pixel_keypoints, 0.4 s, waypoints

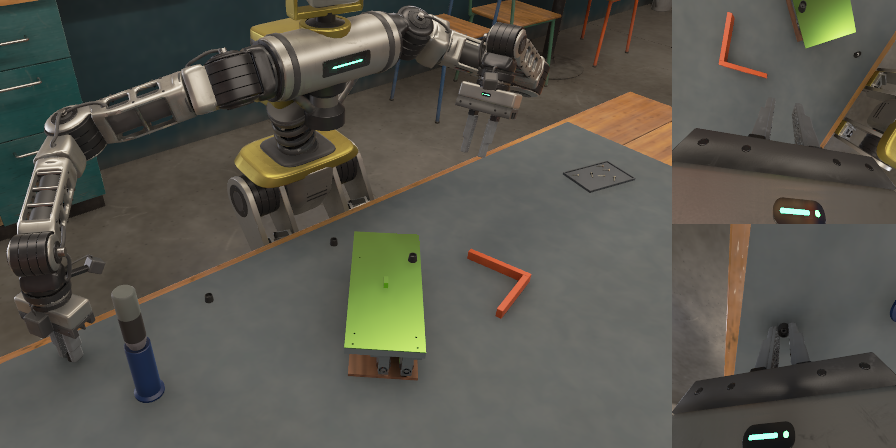R -448 214 1008, -1 81 58, 92 24 -31, 15. L 274 -149 1185, -22 93 29, -82 -33 46, 26. Base. Camera 785, 1 -81 -59

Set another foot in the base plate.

R216608499230684497239689501 L654296500626382500647391500 B500500500
